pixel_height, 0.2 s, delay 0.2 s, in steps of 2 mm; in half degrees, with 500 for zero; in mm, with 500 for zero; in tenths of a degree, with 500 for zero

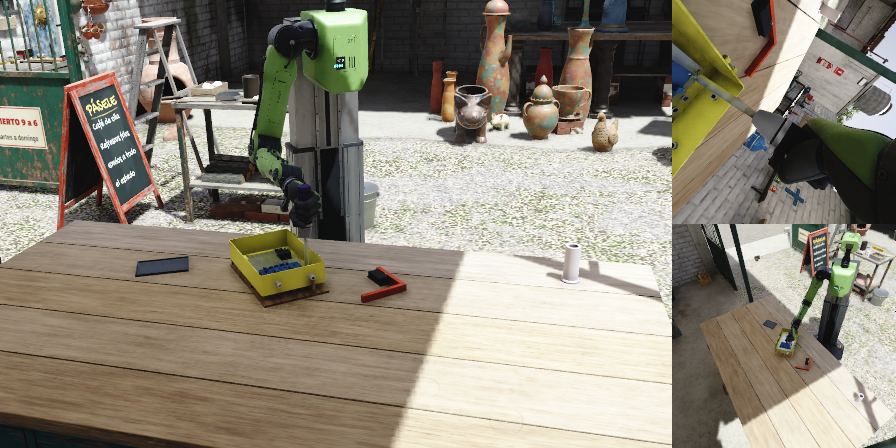R -122 620 1618, -36 11 -93, 93 10 -35, 0, tips 36 63 103, 20 35 71, 6 34 70, -9 30 66. Base. Camera 1590, -1 37 93, 100 3 0

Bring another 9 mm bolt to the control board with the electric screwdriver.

R294220483501500500500t499503499i502511485m500509489r499511487 B500500500
